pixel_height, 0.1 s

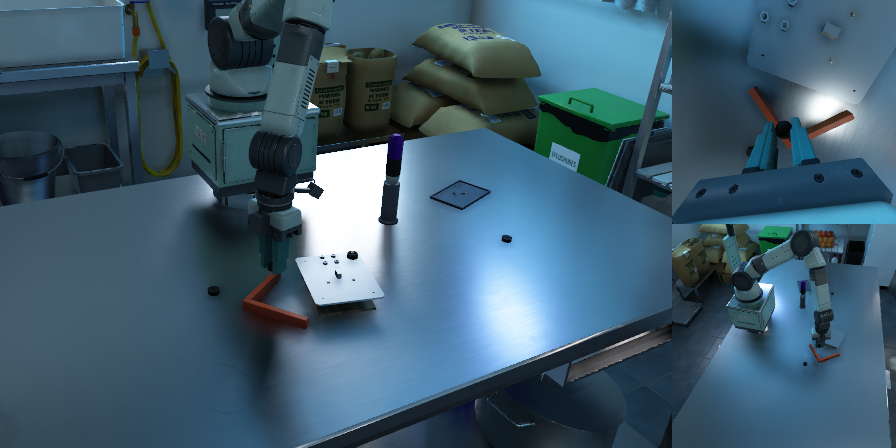R -80 675 1122, 0 100 0, 73 0 -69, 22. Camera 749, 3 46 89, 100 -6 0

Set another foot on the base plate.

R300268076500481500494
